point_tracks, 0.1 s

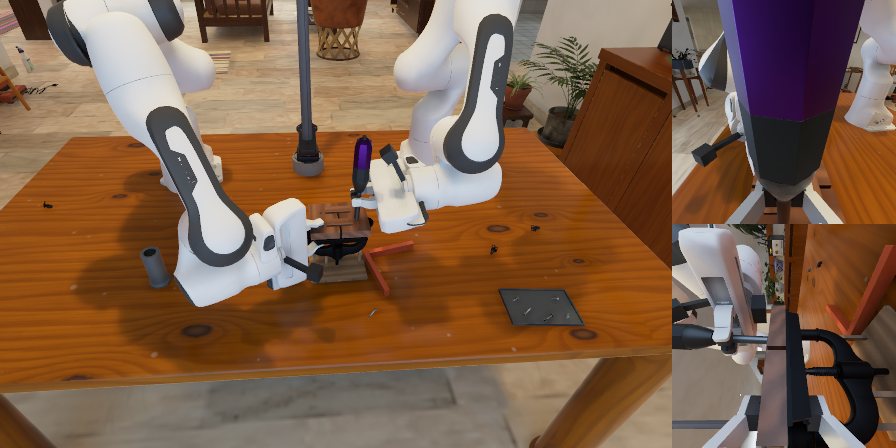R -39 20 827, 82 -35 46, -1 78 63, 34. L 43 -55 802, -99 12 1, -8 -67 74, 11. Camera 669, 1 -78 -63
0: (265.1, 254.8, 0.773)
1: (316.4, 222.6, 0.811)
2: (316.7, 242.2, 0.844)
10: (414.6, 188.8, 0.801)
11: (355.1, 191.5, 0.814)
12: (356.9, 200.8, 0.791)

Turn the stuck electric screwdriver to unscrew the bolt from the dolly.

0: (265.9, 254.6, 0.773)
1: (317.2, 228.8, 0.822)
2: (317.3, 236.1, 0.834)
10: (412.1, 183.4, 0.815)
11: (354.9, 192.8, 0.810)
12: (357.4, 198.8, 0.796)
